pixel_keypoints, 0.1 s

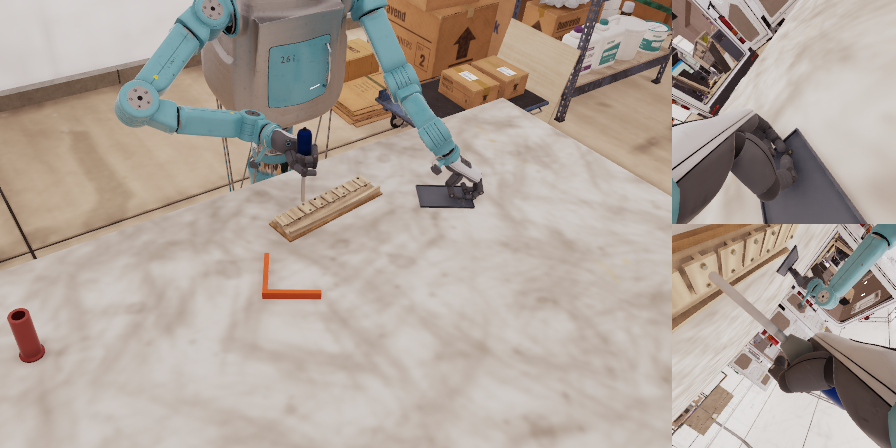R -64 -127 1535, 27 64 -72, 96 -15 23, 0, tips 36 63 103, 19 35 71, 6 34 71. L 345 -66 1772, -6 77 64, -100 -3 -6, 0, tips 18 -36 106, 18 -58 108, 6 -44 74. Base. Camera 1060, 6 -77 -64

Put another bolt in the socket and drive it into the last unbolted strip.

R461376499468419500476418500t499503499i502511484m500510486 L631410501617463501627464501t500499500i500500500m500500500 B500500500
